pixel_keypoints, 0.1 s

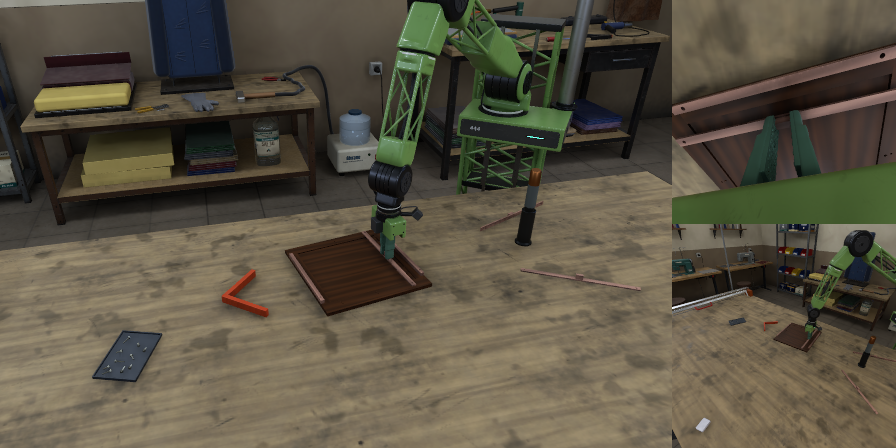R 141 91 1560, 1 86 50, 40 46 -79, 17. Base. Camera 874, -1 -87 -50

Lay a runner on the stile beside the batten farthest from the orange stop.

R551491500545540504553554496 B500500500
